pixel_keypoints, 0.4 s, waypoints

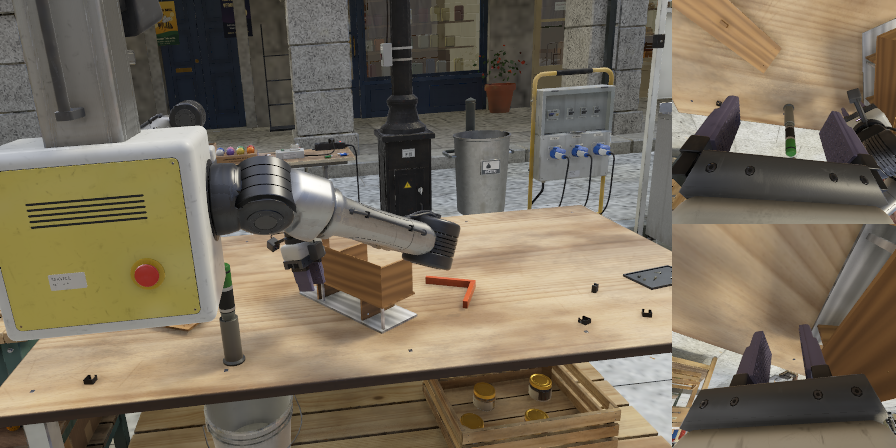R -56 134 1290, 24 95 20, 51 -30 81, 35. L -320 -74 1307, 6 95 30, 99 -9 7, 94. Base. Camera 629, -6 -95 -30

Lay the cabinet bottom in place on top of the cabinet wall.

R417531523440601531440587536 L356375500387448500338454500 B500500500
